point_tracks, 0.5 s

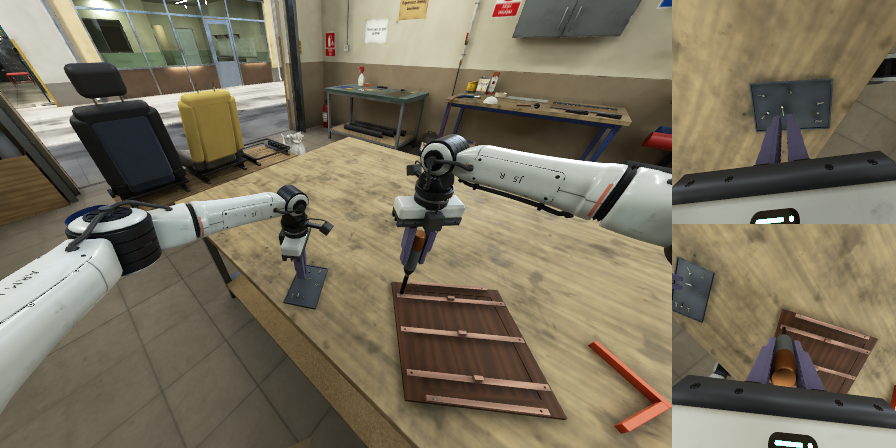R 187 83 550, 0 78 63, 100 -3 4, 30. L -104 148 684, 0 78 62, -12 62 -78, 10. Base. Camera 1339, 0 -78 -62
0: (423.4, 218.1, 0.475)
1: (401.2, 257.2, 0.549)
2: (421.3, 256.5, 0.551)
10: (297.1, 242.8, 0.609)
11: (299.9, 275.3, 0.672)
12: (302.2, 267.7, 0.696)
base: (0.000, 0.000, 0.000)

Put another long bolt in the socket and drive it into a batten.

0: (422.7, 220.5, 0.478)
1: (406.7, 258.9, 0.553)
2: (414.8, 258.5, 0.554)
10: (299.6, 248.1, 0.621)
11: (302.2, 279.6, 0.684)
12: (304.4, 271.9, 0.708)
